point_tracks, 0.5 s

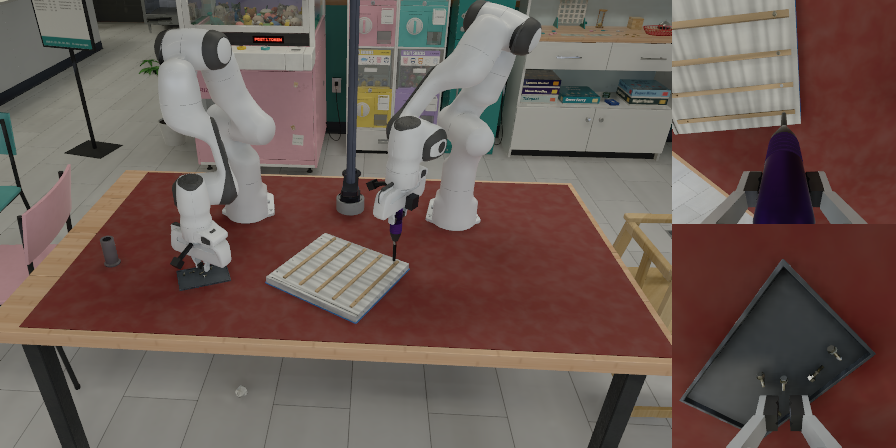R -396 124 1634, -1 86 52, -87 -26 42, 9. L 174 -23 1554, -3 84 54, 64 -40 66, 35. Camera 973, 0 -86 -51
0: (196.7, 230.5, 1.572)
1: (205.4, 266.2, 1.628)
2: (197.9, 263.3, 1.640)
10: (400.5, 177.4, 1.489)
11: (402.0, 211.2, 1.572)
12: (390.9, 218.8, 1.536)

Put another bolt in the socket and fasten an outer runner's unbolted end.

0: (197.2, 233.3, 1.577)
1: (206.0, 268.8, 1.633)
2: (198.5, 265.9, 1.645)
10: (401.7, 177.5, 1.489)
11: (402.2, 212.0, 1.569)
12: (393.1, 218.3, 1.539)
